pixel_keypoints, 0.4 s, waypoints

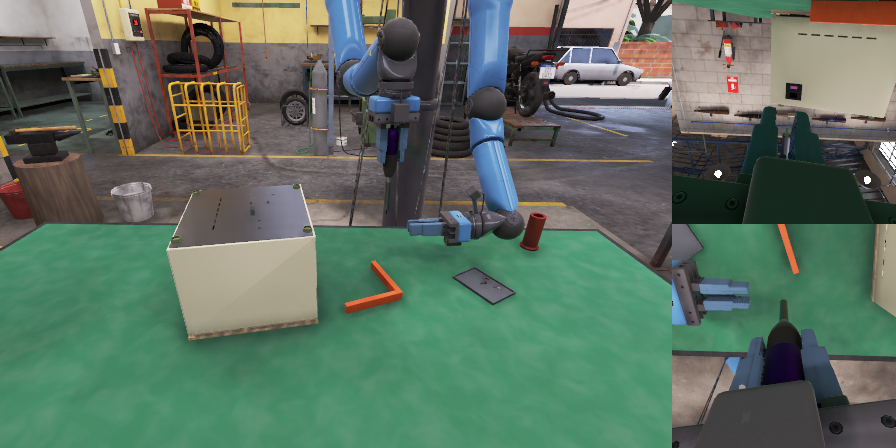R 119 -148 749, 0 90 44, -98 9 -19, 31. L 188 9 833, -100 4 4, -2 33 -94, 16. Base. Camera 492, 1 -89 -46

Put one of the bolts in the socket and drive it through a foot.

R519276487528367459509368470 L640501459587512490588514491 B500500500
